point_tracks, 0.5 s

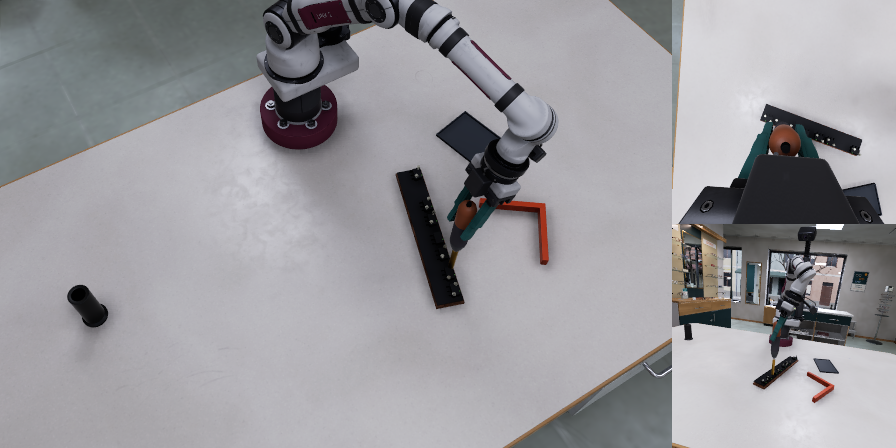R 214 0 1149, -29 61 74, -45 -76 46, 32. Camera 1184, -1 -51 -86
0: (492.5, 176.4, 1.060)
1: (468.4, 234.9, 1.137)
2: (452.0, 211.7, 1.161)

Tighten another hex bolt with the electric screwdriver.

0: (491.9, 177.4, 1.062)
1: (463.1, 228.5, 1.146)
2: (456.7, 219.4, 1.155)
